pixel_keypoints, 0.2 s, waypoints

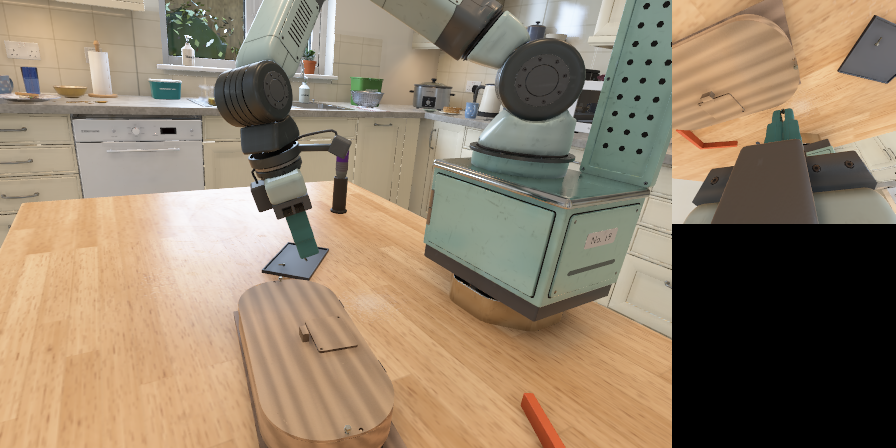R -43 33 604, 26 87 42, -20 -38 90, 5. Camera 370, 7 -94 -35

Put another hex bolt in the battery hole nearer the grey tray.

R491419389490560377485546389
